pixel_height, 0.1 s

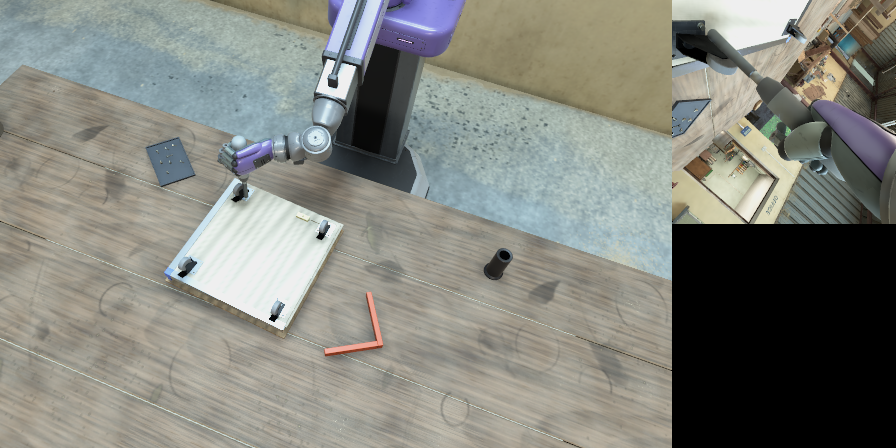R -222 904 767, -85 3 53, -51 17 -84, 0, tips 35 65 102, 18 32 74, 6 29 74, -8 26 69, -20 27 70. Base. Camera 1107, 5 85 53, 100 -5 0

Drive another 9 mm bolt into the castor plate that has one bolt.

R218145211499500500501t498502499i501500499m500500501r500502483l502499480
